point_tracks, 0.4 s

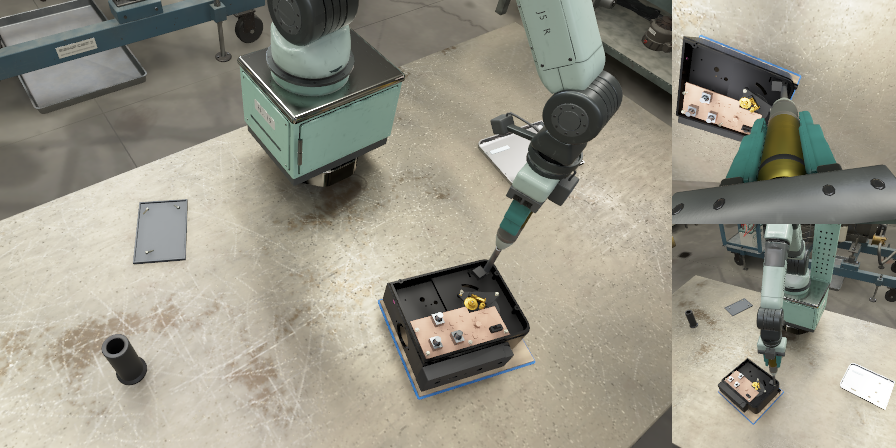R 287 -11 797, -7 60 79, 64 -58 50, 33. Camera 829, 8 -60 -80
0: (546.9, 163.7, 0.701)
1: (508.2, 226.2, 0.783)
2: (523.6, 206.9, 0.810)

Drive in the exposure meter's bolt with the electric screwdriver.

0: (547.3, 163.2, 0.701)
1: (509.9, 223.9, 0.785)
2: (522.4, 208.2, 0.807)
